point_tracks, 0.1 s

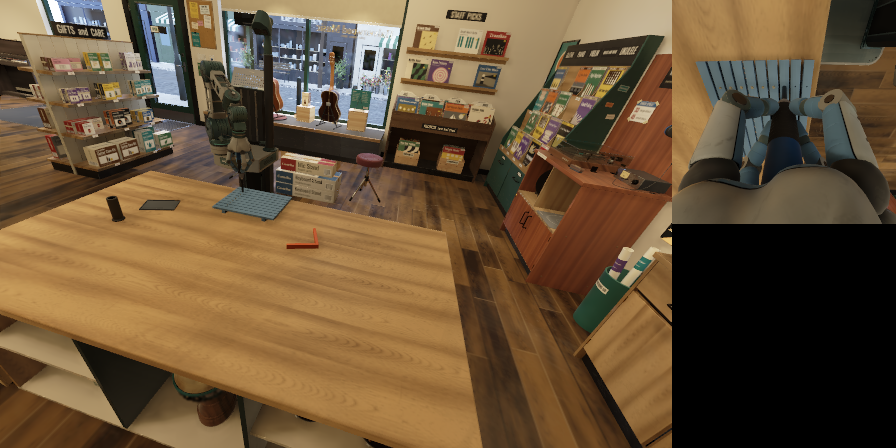R -480 -281 1418, -11 85 51, 85 -19 50, 25, tips 0 -23 156, 23 0 155, 0 22 156, -21 0 156. Base. Camera 695, 10 -85 -51
0: (238.6, 143.9, 1.357)
1: (235.6, 167.9, 1.407)
2: (244.7, 167.1, 1.429)
3: (0.000, -0.023, 0.156)
4: (0.023, 0.000, 0.155)
5: (0.000, 0.022, 0.156)
6: (-0.021, 0.000, 0.156)
base: (0.000, 0.000, 0.000)

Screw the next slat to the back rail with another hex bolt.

0: (238.5, 144.7, 1.359)
1: (237.0, 168.5, 1.413)
2: (243.1, 168.0, 1.428)
3: (-0.001, -0.008, 0.149)
4: (-0.003, -0.001, 0.140)
5: (-0.007, -0.001, 0.143)
6: (0.007, -0.001, 0.139)
